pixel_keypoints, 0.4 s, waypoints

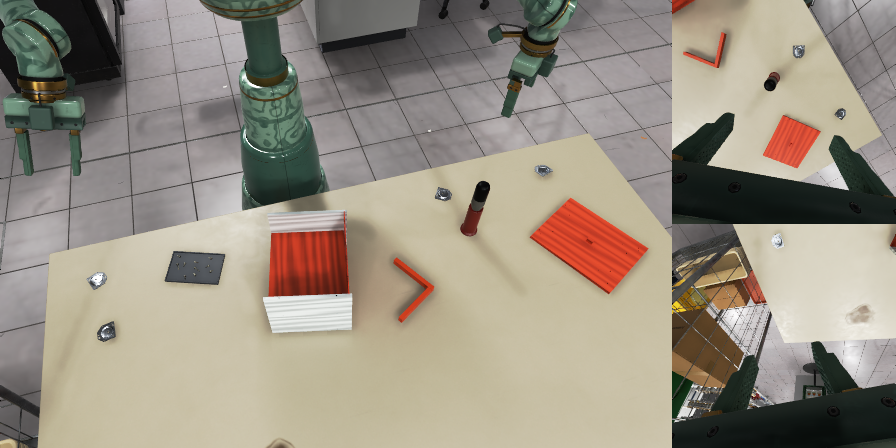R -489 -97 880, -11 91 40, 95 -2 31, 62. L 400 -281 1116, 1 58 82, 58 -67 47, 110. Base. Camera 1219, -2 -58 -82

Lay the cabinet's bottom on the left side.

R210311500 L697237499692284499668333499 B501519493
